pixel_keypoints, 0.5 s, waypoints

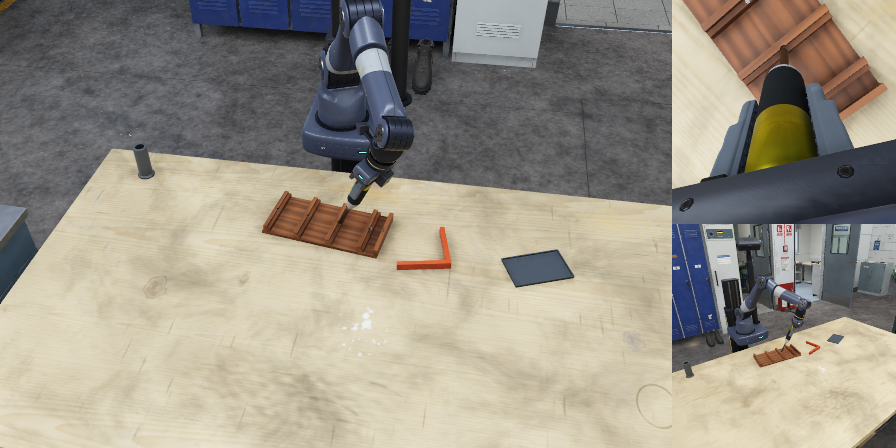R 58 -83 1715, -30 49 82, 66 -51 55, 35. Base. Camera 1256, -2 -74 -67

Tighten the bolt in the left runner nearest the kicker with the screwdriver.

R541391494522439499527434488 B500500500
